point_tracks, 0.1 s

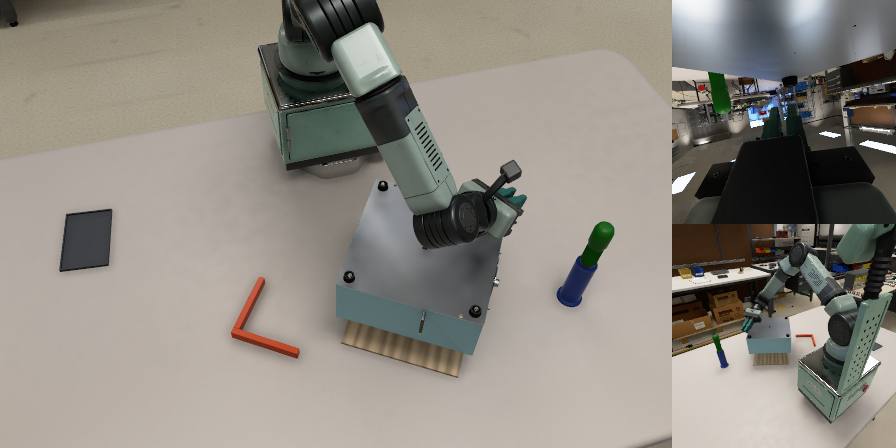R 302 -42 1106, 64 -18 75, -68 -57 45, 12. Camera 1085, 0 -62 -78
0: (478.7, 209.8, 1.016)
1: (519.7, 203.7, 1.099)
2: (504.7, 193.4, 1.113)

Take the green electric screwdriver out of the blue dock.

0: (518.4, 187.0, 0.988)
1: (553.3, 208.7, 1.076)
2: (519.2, 185.5, 1.107)
